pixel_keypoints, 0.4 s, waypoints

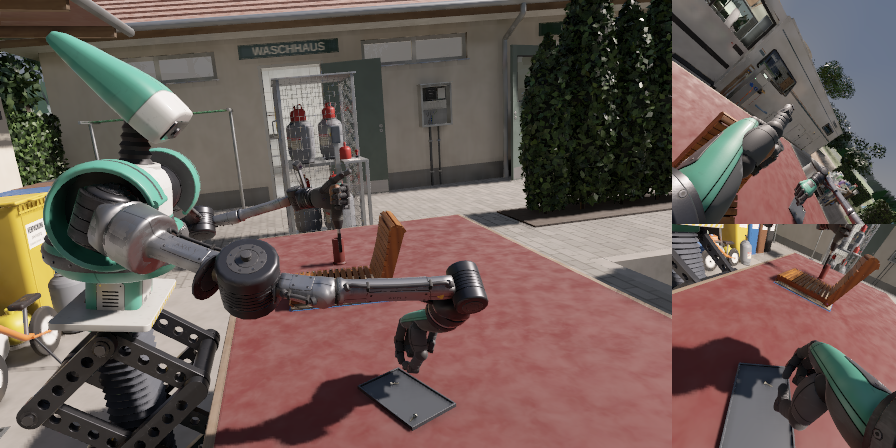R 122 260 827, -22 96 16, -19 -20 96, 1, tips 17 36 106, 19 58 108, 7 44 74, -10 41 65, -21 39 60. L 4 -82 1265, 14 17 -98, -98 18 -11, 0, tips 67 -94 79, 22 -46 79, 5 -41 77, -11 -39 75, -29 -45 77. Base. Camera 481, -9 -97 -22

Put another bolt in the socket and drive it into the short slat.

R583625501568721505565714499t500501500i499499500m500500499l500500500 L495447500497455500504453500t498499500i500500496m500500495r500499497l500500499 B500500500
